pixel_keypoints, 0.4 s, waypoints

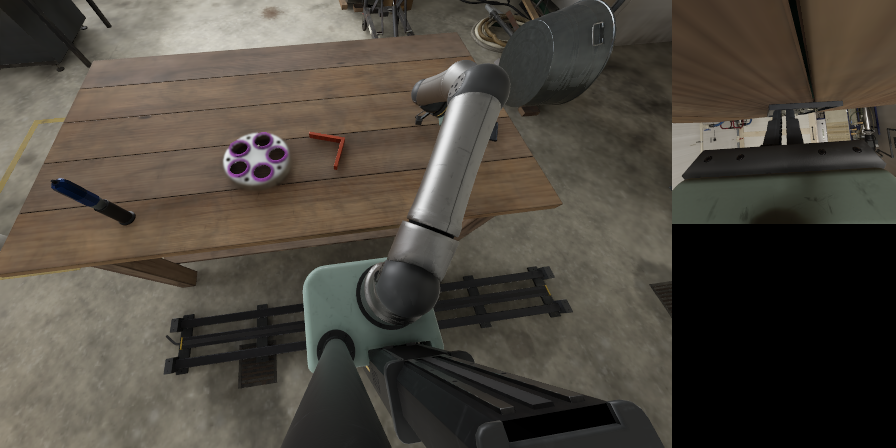R 476 -363 831, 85 30 44, 12 -91 39, 6. Base. Camera 632, 0 -40 -91

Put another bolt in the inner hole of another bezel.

R607316451628347460627342456
